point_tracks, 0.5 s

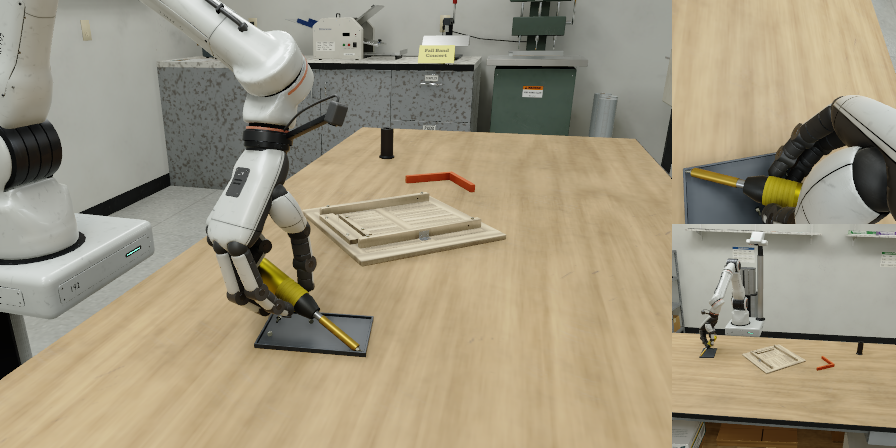R -60 91 765, 38 81 44, -68 57 -46, 25, tips 20 44 176, 33 91 177, 8 90 178, -14 61 80, -31 59 72. Base. Camera 1167, -1 -94 -34
0: (251.3, 218.2, 0.712)
1: (302.7, 280.2, 0.775)
2: (278.8, 301.1, 0.754)
3: (0.020, 0.044, 0.176)
4: (0.033, 0.091, 0.177)
5: (0.008, 0.090, 0.178)
6: (-0.014, 0.061, 0.080)
7: (-0.031, 0.059, 0.072)
base: (0.000, 0.000, 0.000)

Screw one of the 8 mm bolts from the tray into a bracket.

0: (251.8, 220.2, 0.708)
1: (299.6, 285.2, 0.769)
2: (283.8, 299.4, 0.755)
3: (0.027, 0.067, 0.169)
4: (0.032, 0.080, 0.175)
5: (0.008, 0.078, 0.173)
6: (-0.015, 0.062, 0.080)
7: (-0.030, 0.059, 0.073)
